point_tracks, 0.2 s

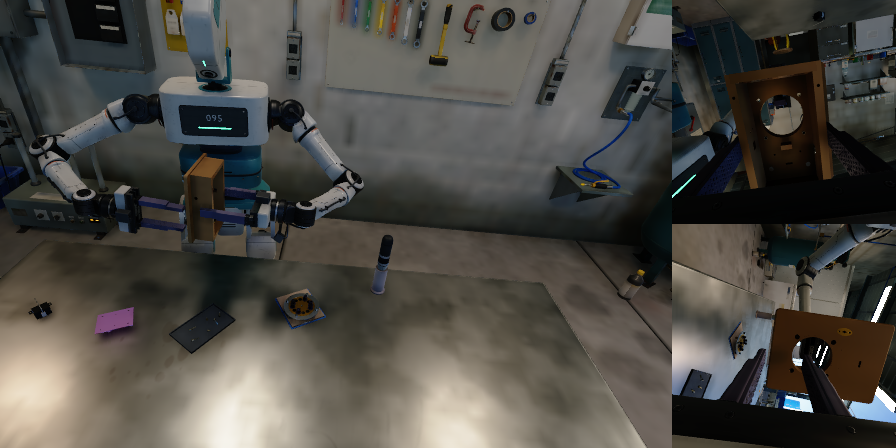R -448 -17 1078, 98 17 9, 19 -82 -54, 56. L -343 -64 1042, -99 -14 -6, -3 54 -84, 114. Base. Camera 855, 9 -83 -56
0: (136.0, 209.9, 1.067)
1: (179.5, 227.7, 1.099)
2: (178.6, 205.9, 1.058)
10: (254.6, 206.4, 1.049)
11: (203.5, 212.6, 0.986)
12: (218.4, 188.9, 1.099)
base: (0.000, 0.000, 0.000)

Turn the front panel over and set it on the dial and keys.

0: (129.2, 210.0, 1.052)
1: (172.0, 231.3, 1.088)
2: (174.5, 208.5, 1.055)
10: (262.1, 208.5, 1.040)
11: (211.6, 217.0, 0.992)
12: (226.8, 198.0, 1.102)
